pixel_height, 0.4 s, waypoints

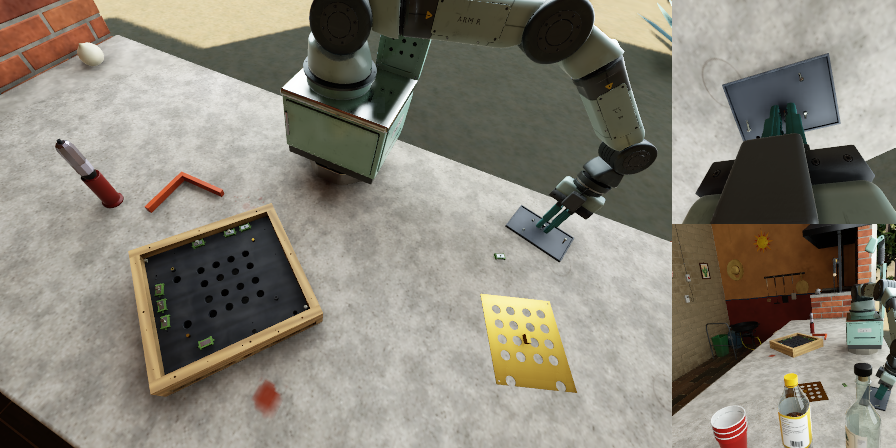R 585 625 424, -26 94 -23, -66 0 75, 10. Camera 644, 5 84 54, 100 -6 0

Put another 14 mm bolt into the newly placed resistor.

R545223023500500499490
